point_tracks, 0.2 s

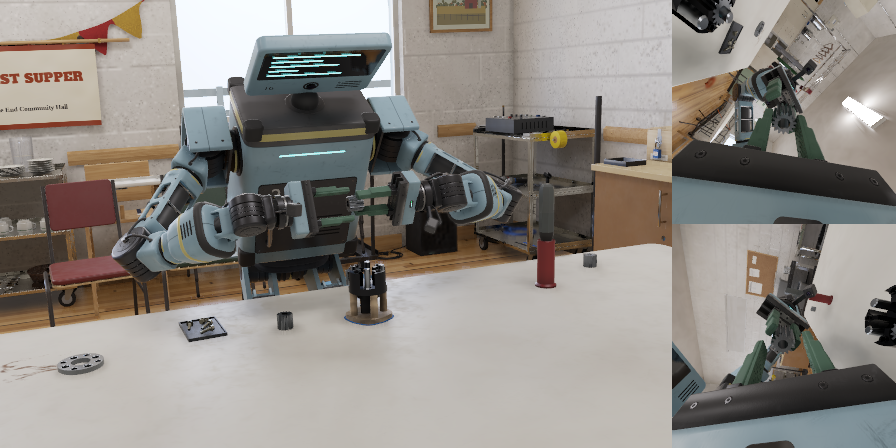R 20 -40 1481, 95 -11 29, 17 96 -20, 51. L 52 -45 1491, -95 11 -30, 9 -80 -59, 31. Base. Camera 1247, -5 -98 -20
0: (289.1, 209.9, 1.446)
1: (341.5, 187.9, 1.488)
2: (347.5, 220.1, 1.474)
10: (411.7, 196.3, 1.527)
11: (361.2, 191.8, 1.476)
12: (358.4, 211.7, 1.506)
base: (0.000, 0.000, 0.000)

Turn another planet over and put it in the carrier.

0: (289.5, 209.4, 1.447)
1: (343.5, 196.4, 1.485)
2: (346.1, 210.3, 1.479)
10: (411.7, 196.3, 1.527)
11: (360.4, 197.6, 1.485)
12: (359.2, 205.9, 1.497)
